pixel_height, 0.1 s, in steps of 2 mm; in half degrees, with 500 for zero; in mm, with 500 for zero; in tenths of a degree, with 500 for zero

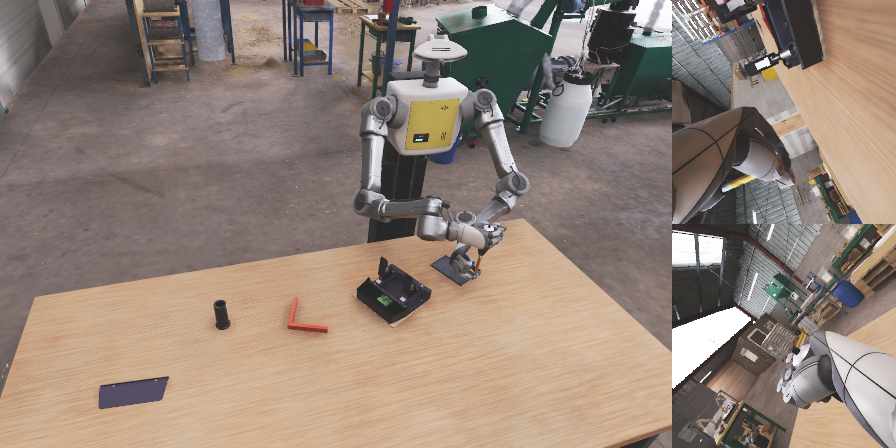R 564 809 1131, 91 -2 41, 41 -2 -91, 0, tips 22 62 116, 21 39 76, 6 37 75, -10 34 69. L 504 995 1098, 44 24 -86, 89 3 46, 0, tips 19 -45 122, 20 -56 123, 7 -48 69, -11 -46 61. Base. Camera 1892, 2 58 81, 100 -4 0

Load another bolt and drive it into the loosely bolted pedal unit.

R502226542500500501500t501507496i500508485m500509488r499510490 L473276449500500500501t498496498i501504497m500500500r500500500 B500500500
